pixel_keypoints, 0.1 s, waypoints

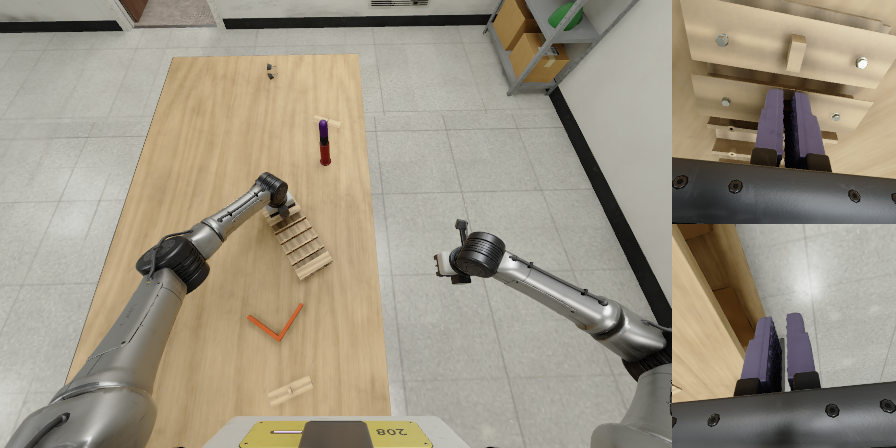R 301 126 661, 0 36 93, 100 0 1, 9. L -194 -43 878, 0 38 93, 85 -48 20, 7. Base. Head 0 69. Camera 1611, 0 -37 -93

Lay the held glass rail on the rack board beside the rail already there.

R629552499601566500613566500 L439457502449479501445482503 B500500499 E503500
